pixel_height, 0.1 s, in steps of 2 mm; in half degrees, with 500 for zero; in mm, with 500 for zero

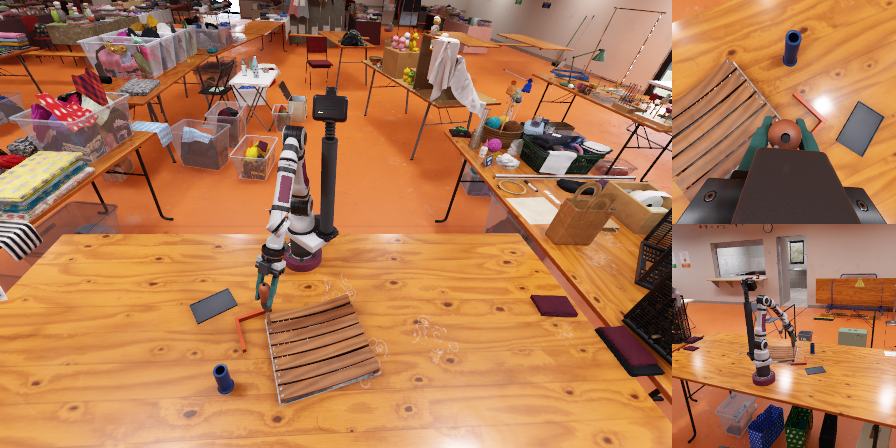R -185 787 608, -19 91 -37, -90 0 45, 34. Camera 979, 3 62 78, 100 -5 0

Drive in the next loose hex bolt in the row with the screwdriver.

R263298097500500500466
